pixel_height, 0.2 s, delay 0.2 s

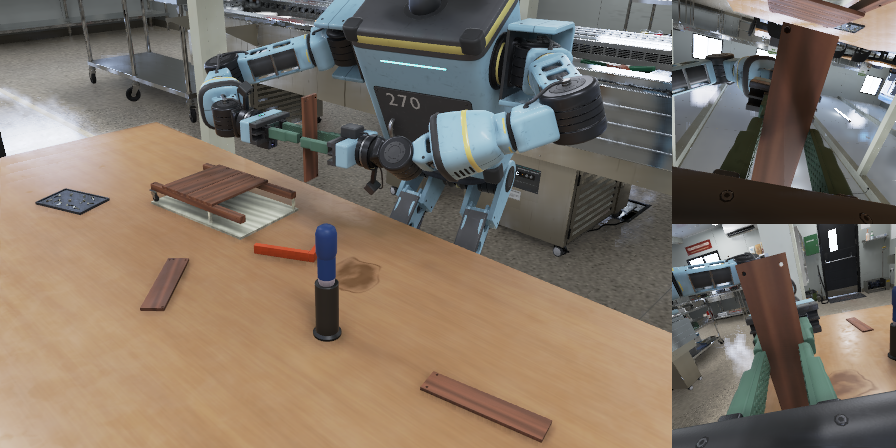R -76 400 1232, 81 1 -58, -58 0 -81, 30. L -47 403 1211, -81 1 58, -58 0 -81, 42. Base. Camera 619, 0 44 90, 100 0 0

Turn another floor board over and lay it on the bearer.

R302135218 L313138216500500500493 B500500500
